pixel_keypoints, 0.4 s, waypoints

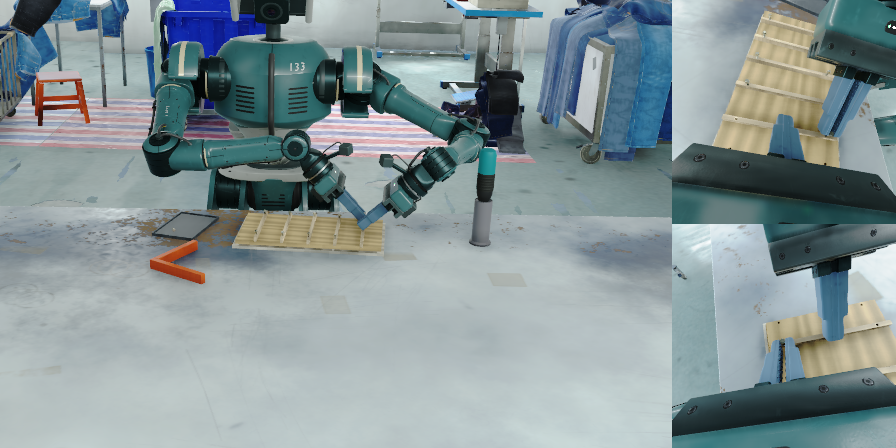R 52 -25 1968, 67 72 20, -7 33 -94, 6. L 61 -2 1907, -75 60 28, 8 -35 94, 0. Base. Camera 705, 3 -94 -35

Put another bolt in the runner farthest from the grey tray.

R486428501522483499522487503 L569449501527497501527501501
